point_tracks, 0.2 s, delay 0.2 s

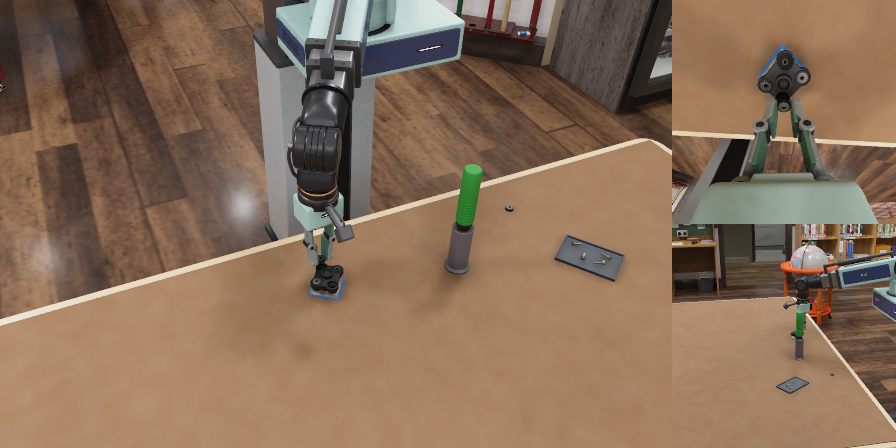R -30 52 1183, 0 75 66, -86 33 -38, 17. Base. Camera 879, 0 -75 -66
0: (317.4, 200.5, 1.104)
1: (327.4, 248.5, 1.190)
2: (309.7, 255.6, 1.176)
base: (0.000, 0.000, 0.000)

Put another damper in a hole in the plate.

0: (318.6, 200.1, 1.104)
1: (327.2, 248.5, 1.189)
2: (312.1, 254.7, 1.177)
